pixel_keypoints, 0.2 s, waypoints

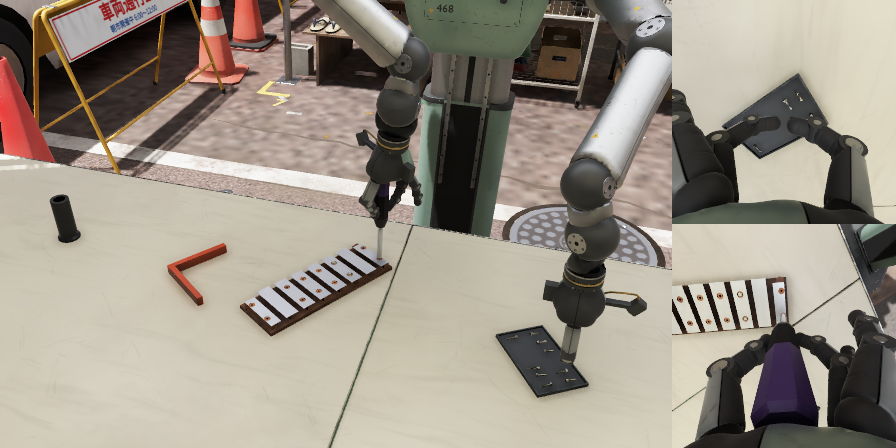R 92 -32 1241, -7 75 66, 76 -39 52, 21, tips 0 -20 144, 23 77 145, 0 19 145, -23 78 145. L 389 212 1051, 5 84 54, -40 51 -76, 6, tips 0 12 129, 23 -102 129, 0 -11 131, -23 -101 131. Base. Camera 808, 1 -83 -56

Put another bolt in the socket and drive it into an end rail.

R553404503540480506550473500t500523490i500500500m500466483 L741604500729697498730679501t500500500m500500500r500498499
